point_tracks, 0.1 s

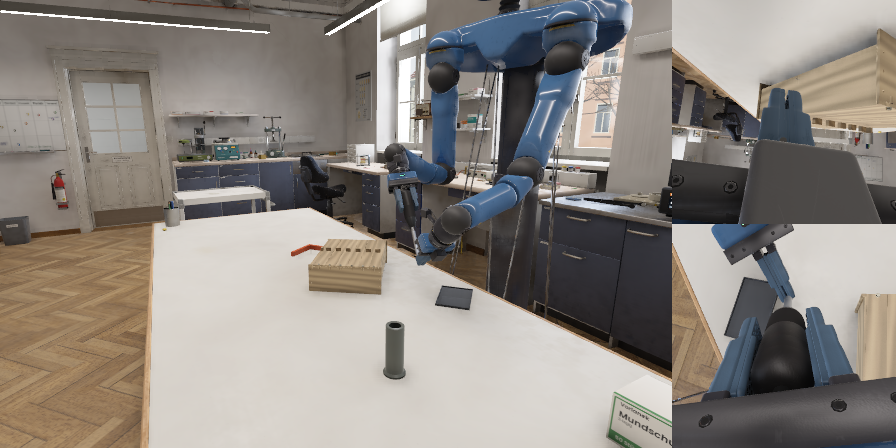R 232 -56 1261, 12 84 -52, -99 13 -2, 36. L 257 108 1193, -22 53 82, -96 3 -28, 1. Base. Camera 501, -2 -97 -23
0: (399.8, 176.1, 1.324)
1: (416.2, 204.4, 1.262)
2: (398.8, 206.6, 1.261)
10: (437.4, 239.1, 1.095)
11: (416.9, 259.0, 1.190)
12: (423.3, 258.6, 1.196)
base: (0.000, 0.000, 0.000)

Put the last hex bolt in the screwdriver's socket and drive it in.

0: (400.5, 175.7, 1.323)
1: (415.0, 203.7, 1.258)
2: (400.1, 206.7, 1.264)
10: (437.4, 239.3, 1.096)
11: (417.1, 259.2, 1.191)
12: (423.0, 258.8, 1.196)
